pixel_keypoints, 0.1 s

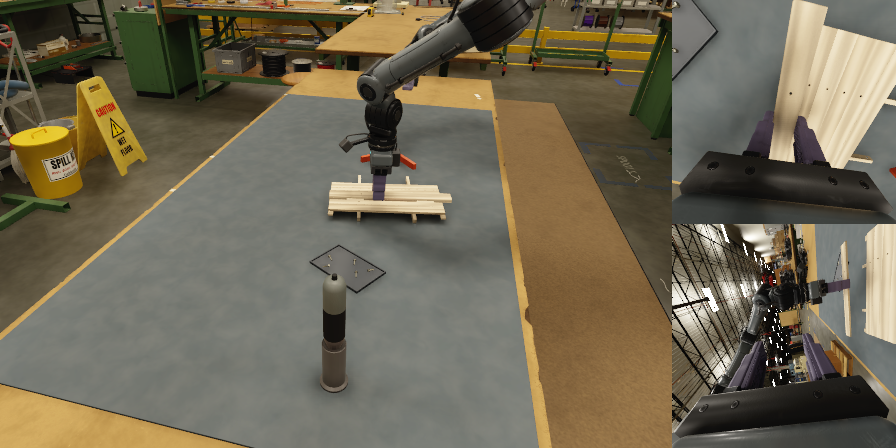R 206 -418 1258, -21 52 -82, -1 84 54, 52. L 107 -81 1127, -1 84 54, 3 -54 84, 30. Base. Camera 626, 1 -84 -54

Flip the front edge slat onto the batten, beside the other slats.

R574264501572259501570298501 L544385501541445498541457504 B497517498
